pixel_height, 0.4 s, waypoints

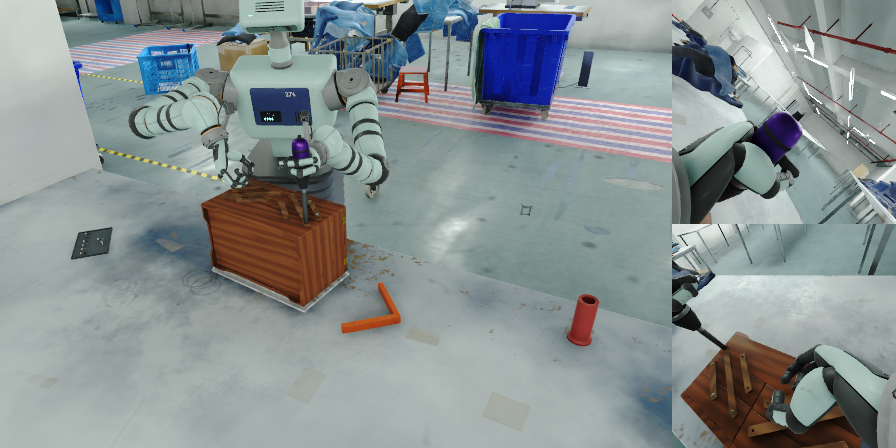R -219 494 1110, 81 59 1, -35 49 -80, 4, tips 15 27 91, 15 52 92, 6 37 62. L -124 403 959, -79 -6 -61, -61 0 79, 0, tips 11 -36 97, 17 -27 98, 5 -37 69. Base. Camera 750, -2 49 87, 100 4 0

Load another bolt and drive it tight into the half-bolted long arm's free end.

R250178256500500500499t500500500i500500500m500500499 L281169343500500501500t515483493i504518486m500501493 B500500500
